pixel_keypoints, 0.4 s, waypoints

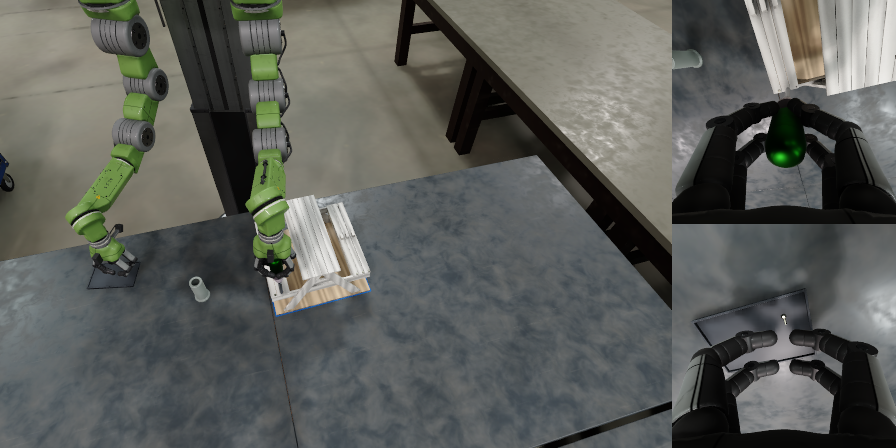R -703 151 1300, -2 66 75, 98 14 -10, 11, tips 18 -14 130, 18 13 131, -18 13 130, -18 -13 130. L -162 122 1067, -5 64 76, 100 2 4, 7, tips 22 11 142, 18 -13 143, -18 -6 141, -18 11 142. Base. Camera 1909, 0 -62 -78

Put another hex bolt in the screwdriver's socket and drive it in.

R270534500282566500289569501t500500500i500500500m500501500r500500500 L436526501443567500436566501t496486492i500527485m500519488r500475485 B500500500
